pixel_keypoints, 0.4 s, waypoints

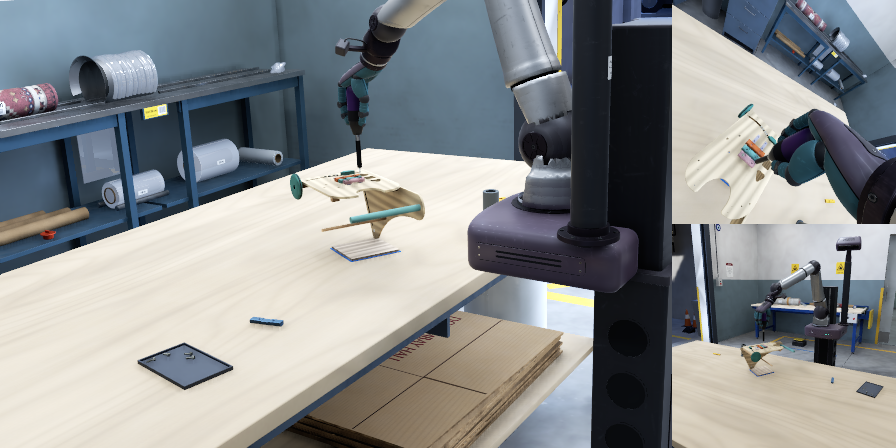R 43 -230 1872, 7 95 30, -59 -20 78, 26, tips 15 25 124, 21 66 125, 3 66 125, -12 61 122, -28 62 109. Base. Camera 622, -6 -96 -28

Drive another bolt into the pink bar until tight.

R514268500522350503513348497t504534487i499479493m502489496r500500500l500500500
